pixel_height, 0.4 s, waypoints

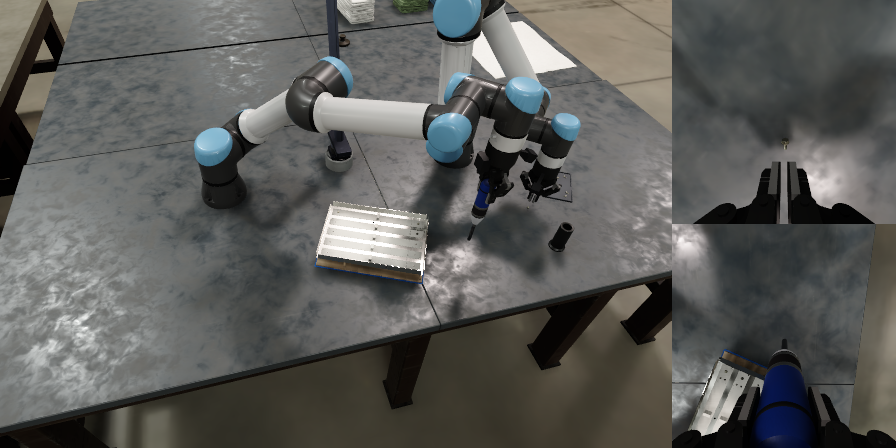R 383 789 824, -3 100 0, 25 1 -97, 38. L 648 1027 1051, 2 100 2, -83 0 56, 5. Camera 1076, 0 74 67, 100 0 0

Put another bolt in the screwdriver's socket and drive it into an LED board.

R486189289500500500463 L532196040500500500502
